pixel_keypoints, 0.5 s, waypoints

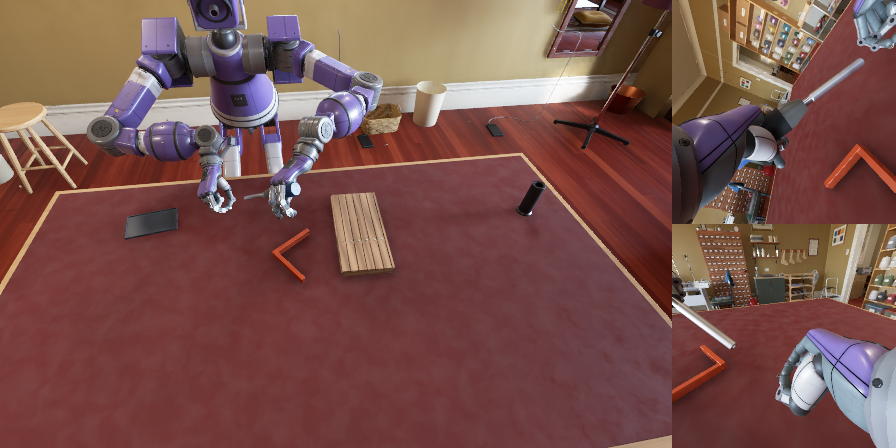R -315 -41 1016, 49 78 38, -41 59 -69, 0, tips 18 41 106, 19 53 108, 6 45 63, -10 43 56. L -117 -31 868, 12 97 21, 76 -23 61, 0, tips 18 -68 114, 21 -74 125, 4 -42 121, -13 -61 121. Base. Camera 789, 2 -68 -73

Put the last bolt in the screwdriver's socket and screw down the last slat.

R369427496399474486395480487t500505497i501494497m500500500r500500500 L446409499457478500450481500t503481486i500510498m501504498 B500500500
